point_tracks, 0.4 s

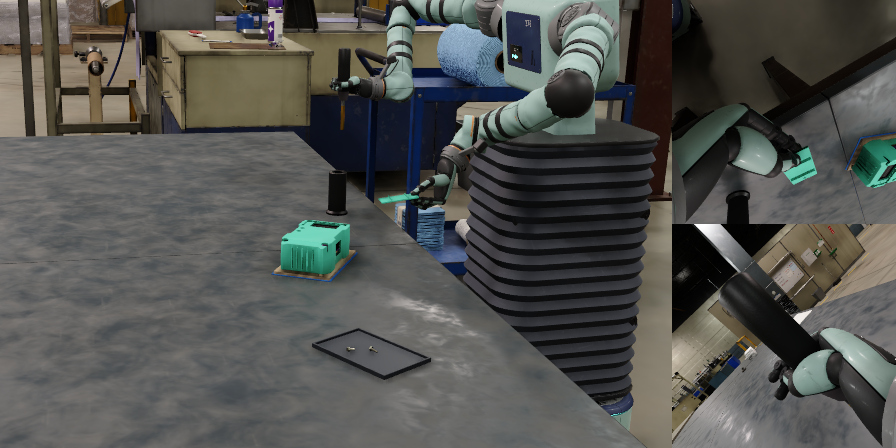R -3 -352 2483, -50 19 -84, -87 -13 48, 0, tips 12 50 96, 18 37 101, 3 26 98. L 165 -57 2023, -83 23 -51, -6 -94 -33, 0, tips 13 -33 104, 21 -42 106, 6 -44 105. Base. Camera 566, 3 -96 -27
0: (356.4, 81.0, 2.584)
1: (337.2, 84.6, 2.478)
2: (330.3, 84.1, 2.487)
3: (0.012, 0.050, 0.096)
4: (0.018, 0.037, 0.101)
5: (0.003, 0.026, 0.098)
10: (458.8, 183.2, 2.085)
11: (414.5, 190.8, 2.019)
12: (414.8, 200.0, 2.026)
13: (0.013, -0.033, 0.104)
14: (0.021, -0.042, 0.106)
15: (0.006, -0.044, 0.105)
base: (0.000, 0.000, 0.000)

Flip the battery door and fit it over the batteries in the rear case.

0: (356.5, 80.6, 2.583)
1: (337.2, 84.4, 2.477)
2: (330.4, 84.0, 2.487)
3: (0.013, 0.062, 0.090)
4: (0.015, 0.026, 0.095)
5: (0.002, 0.023, 0.095)
10: (458.8, 182.1, 2.083)
11: (414.6, 189.6, 2.018)
12: (414.9, 198.8, 2.025)
13: (0.015, -0.044, 0.101)
14: (0.019, -0.036, 0.103)
15: (0.004, -0.038, 0.102)
